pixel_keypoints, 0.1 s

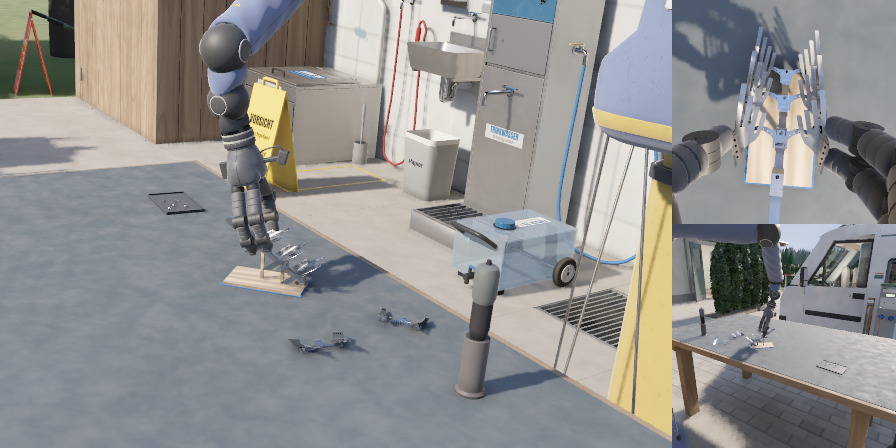R -136 20 1637, 23 93 29, -19 33 -92, 77, tips 0 -55 177, 15 43 178, -15 46 178. Base. Camera 657, 8 -94 -32

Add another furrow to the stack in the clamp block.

R413427500434504496423526505t500522498i500484498m500483498 B500500500
